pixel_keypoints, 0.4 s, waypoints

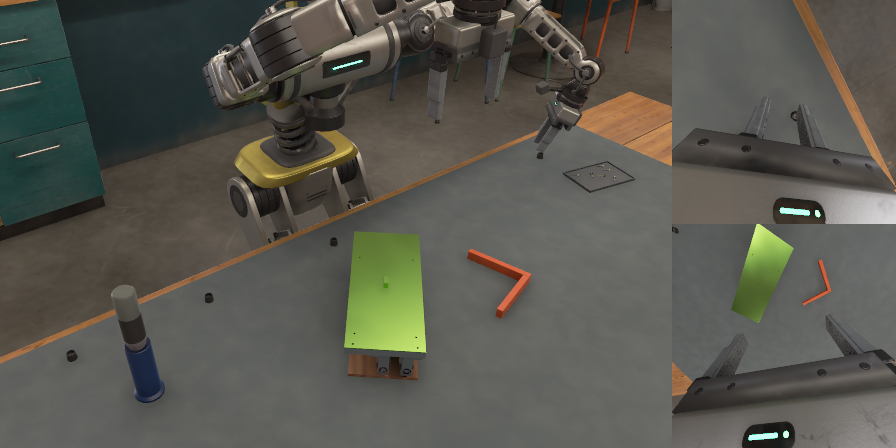R 190 -184 884, -1 81 59, 80 -35 49, 110. L 524 -208 1535, -37 74 56, 13 -55 82, 37. Base. Camera 785, 1 -81 -59

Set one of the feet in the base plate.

R638191500 L732320518702370517706385518 B500500500
